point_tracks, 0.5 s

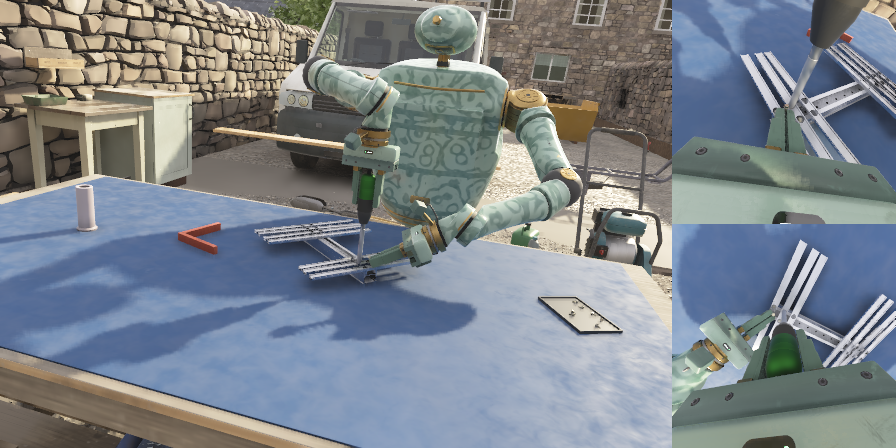R 65 -52 1062, -9 95 31, -94 -18 28, 34. L 87 81 1090, -90 38 20, 9 -30 95, 2. Base. Camera 457, 9 -95 -31
0: (371.5, 143.3, 1.025)
1: (377.3, 201.1, 1.054)
2: (353.0, 196.8, 1.069)
10: (425.9, 239.7, 1.065)
11: (374.7, 258.0, 1.100)
12: (374.6, 261.7, 1.079)
base: (0.000, 0.000, 0.000)

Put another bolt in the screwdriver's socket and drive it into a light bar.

0: (377.0, 136.9, 1.028)
1: (380.3, 194.5, 1.057)
2: (360.7, 191.0, 1.071)
10: (425.7, 239.6, 1.065)
11: (374.7, 258.3, 1.099)
12: (374.6, 261.7, 1.080)
